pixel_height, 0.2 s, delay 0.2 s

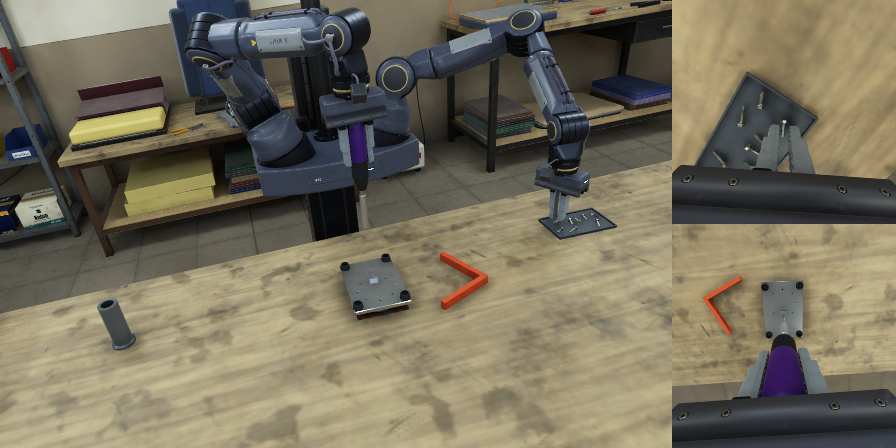R -2 365 873, 0 100 1, -97 0 -23, 32. L 472 662 1079, 0 100 1, -63 -1 77, 10. Base. Camera 688, -6 50 86, 99 12 0

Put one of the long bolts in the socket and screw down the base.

R357155324499500500468 L557217015 B500500500
